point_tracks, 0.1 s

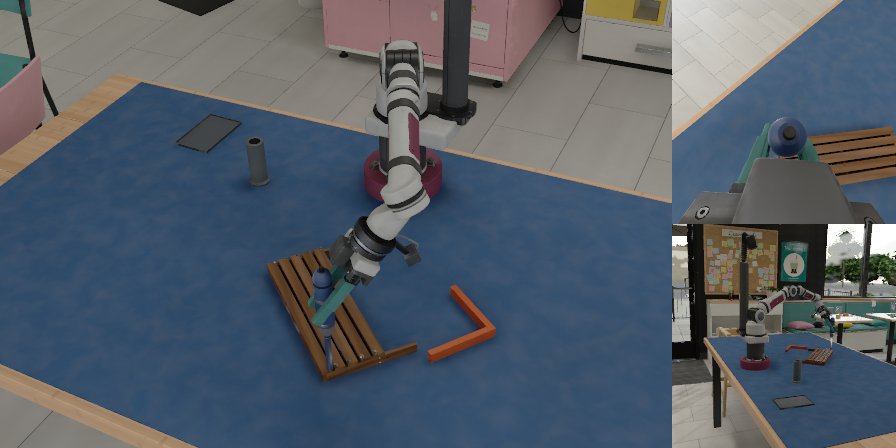R -29 134 1399, -53 72 45, -17 -61 78, 30. Camera 1130, -6 -79 -61
0: (358.3, 254.6, 1.345)
1: (319.4, 318.8, 1.379)
2: (314.6, 297.3, 1.418)

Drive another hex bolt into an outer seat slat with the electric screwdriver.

0: (357.6, 259.4, 1.351)
1: (317.9, 316.9, 1.397)
2: (315.9, 308.1, 1.413)
